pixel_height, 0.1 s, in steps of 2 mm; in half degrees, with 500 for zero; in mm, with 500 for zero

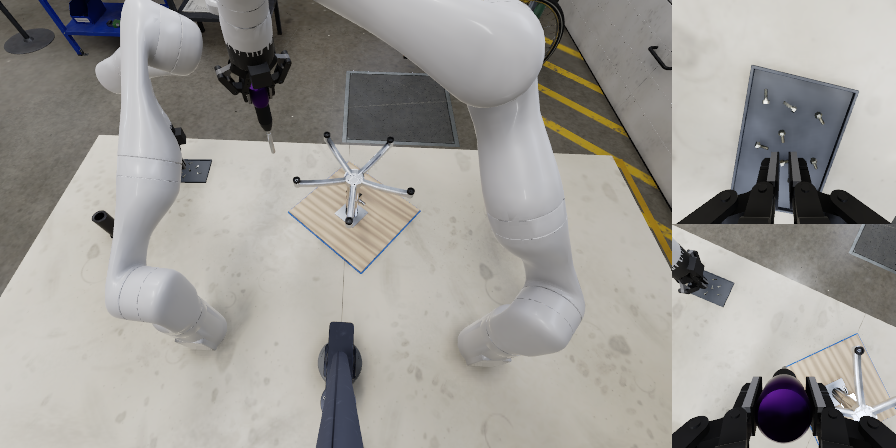R -155 405 548, -13 94 31, 93 0 38, 37. L -496 760 677, 0 100 0, -22 0 98, 8. Camera 1570, 0 86 51, 100 0 0

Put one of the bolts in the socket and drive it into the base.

R257089583500500500490 L179162403500489500501
